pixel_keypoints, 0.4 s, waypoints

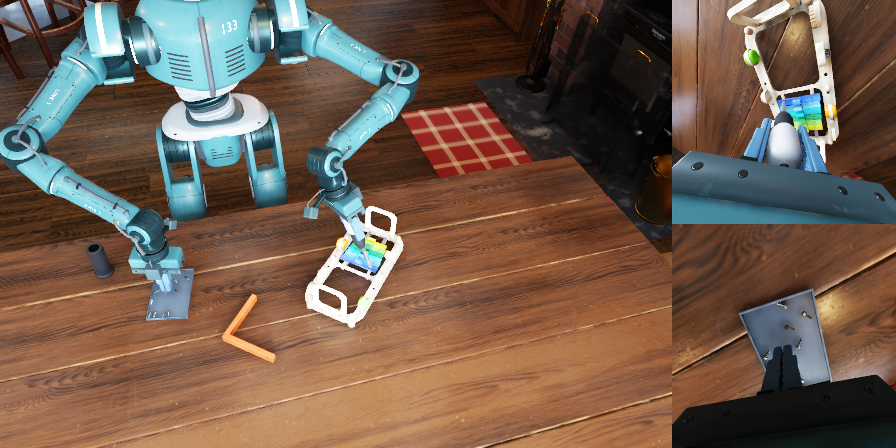R -414 149 1294, -2 69 72, 100 1 1, 2. L 44 15 1251, 32 70 63, -51 -43 74, 34. Base. Camera 1074, 2 -69 -72

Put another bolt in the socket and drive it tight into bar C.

R319542501328590501334590501 L487451506508503491512508511 B500500500
